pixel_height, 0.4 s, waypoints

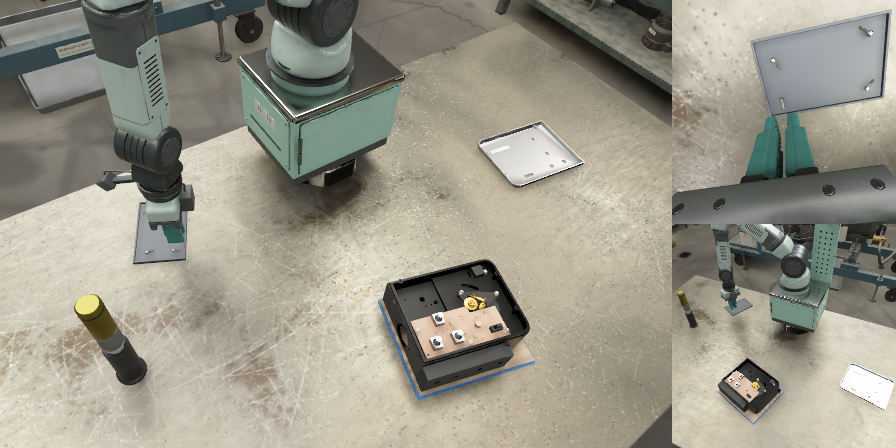R -237 766 542, 0 100 0, -14 0 99, 10. Camera 829, 6 80 60, 100 -8 0

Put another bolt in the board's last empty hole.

R164243031500498500500
